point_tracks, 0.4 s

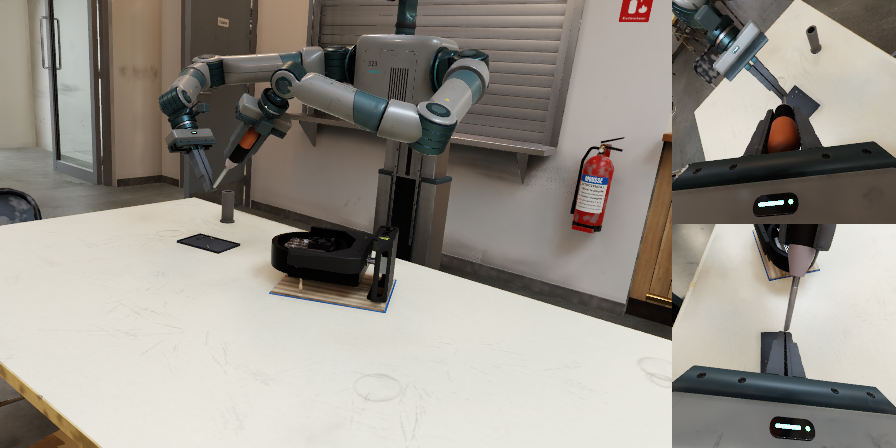R -340 -100 1459, 40 91 -12, -60 16 -78, 2. L -253 -174 1373, -57 59 57, 81 30 50, 35. Base. Camera 475, 8 -96 -26
0: (192.7, 146.4, 1.474)
1: (212.2, 185.5, 1.468)
2: (206.0, 186.4, 1.451)
10: (258.5, 121.6, 1.304)
11: (245.0, 158.4, 1.387)
12: (225.4, 150.4, 1.359)
base: (0.000, 0.000, 0.000)

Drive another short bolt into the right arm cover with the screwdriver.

0: (192.9, 145.9, 1.473)
1: (212.4, 185.0, 1.466)
2: (206.5, 185.7, 1.450)
10: (259.0, 122.1, 1.308)
11: (241.3, 153.2, 1.394)
12: (229.8, 156.7, 1.357)
